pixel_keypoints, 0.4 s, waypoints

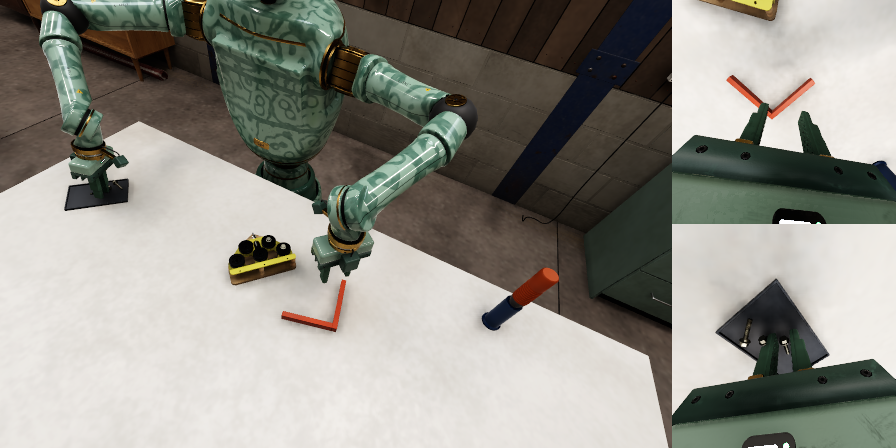R -659 -92 872, -27 72 64, -2 66 -75, 18. L -1 107 676, -14 64 75, 91 -21 35, 43. Base. Camera 711, 14 -64 -75

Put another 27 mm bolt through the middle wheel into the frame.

R256395500268447493264453508 L507522500511566500485578500
